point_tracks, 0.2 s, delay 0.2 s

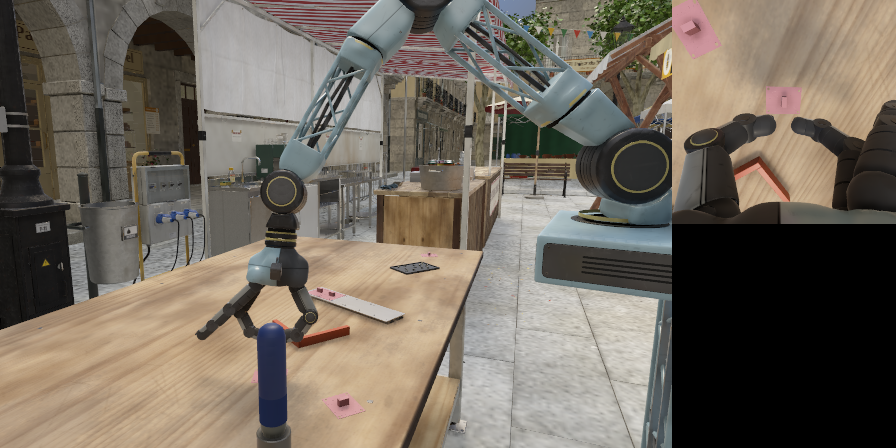R -119 218 843, -8 100 -3, -100 -8 -2, 18, tips 0 -22 158, 30 124 158, 0 19 161, -30 124 157. Base. Camera 1177, 0 -99 -16
0: (277.0, 275.4, 0.847)
1: (281.8, 340.1, 0.844)
2: (261.6, 338.7, 0.843)
3: (0.000, -0.022, 0.158)
4: (0.030, 0.124, 0.158)
5: (0.000, 0.019, 0.161)
6: (-0.030, 0.124, 0.157)
base: (0.000, 0.000, 0.000)

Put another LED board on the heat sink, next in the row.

0: (274.6, 290.3, 0.840)
1: (279.7, 355.5, 0.837)
2: (259.1, 354.1, 0.836)
4: (0.030, 0.125, 0.157)
5: (0.000, 0.019, 0.160)
6: (-0.030, 0.125, 0.157)
